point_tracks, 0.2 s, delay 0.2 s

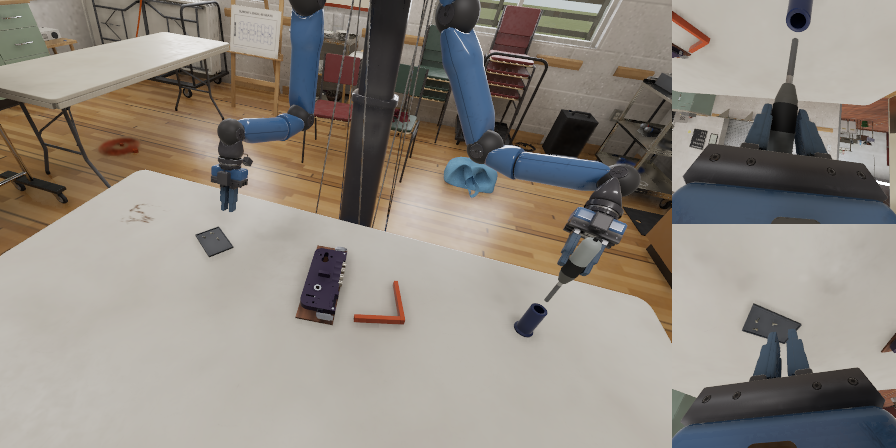R -330 -53 995, -15 93 33, 98 19 -11, 14. L 525 90 711, -53 84 -11, 79 44 -42, 34. Base. Camera 724, 8 -77 -64
0: (229.0, 167.2, 0.955)
1: (222.4, 204.7, 0.997)
2: (232.8, 206.8, 0.993)
10: (597.3, 217.9, 0.725)
11: (587.4, 269.9, 0.700)
12: (560.2, 257.8, 0.723)
base: (0.000, 0.000, 0.000)

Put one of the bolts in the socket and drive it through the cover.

0: (208.3, 184.8, 0.921)
1: (200.3, 221.7, 0.965)
2: (208.4, 225.0, 0.957)
10: (597.4, 217.6, 0.724)
11: (584.9, 268.4, 0.701)
12: (562.7, 258.5, 0.720)
